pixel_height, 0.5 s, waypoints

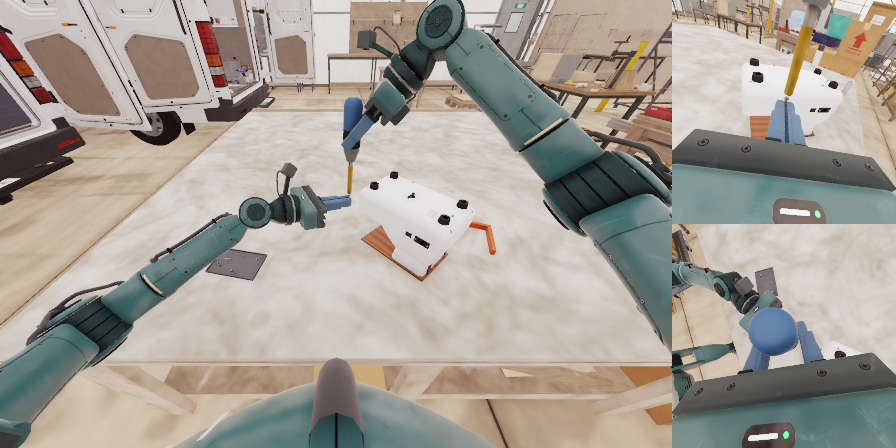R 29 159 455, -60 79 12, 20 0 98, 36. L 22 306 450, 90 13 42, 42 0 -91, 2. Base. Head 0 40. Camera 521, 0 64 77, 100 0 0

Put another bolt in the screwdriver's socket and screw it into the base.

R350138363500500500490 L344198223500500500498 B500500500
